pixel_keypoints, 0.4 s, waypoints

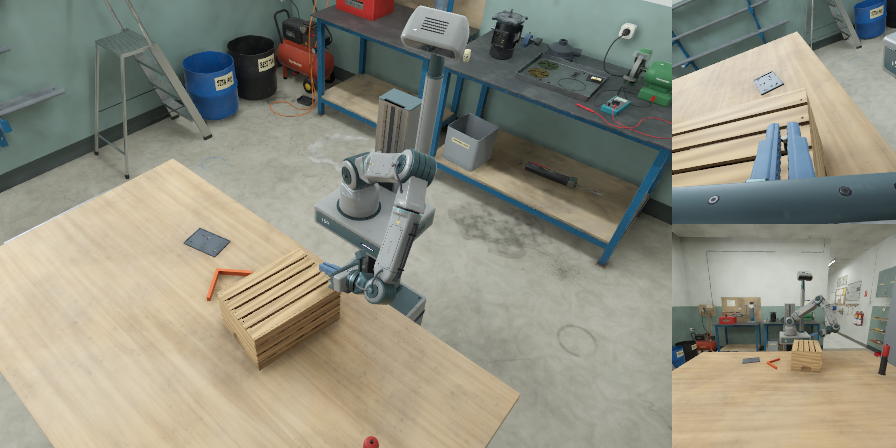R -35 131 1529, -70 -25 67, 71 -26 65, 6. Base. Camera 1351, 2 -73 -68

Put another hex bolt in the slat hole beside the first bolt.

R521591509491572508495568503
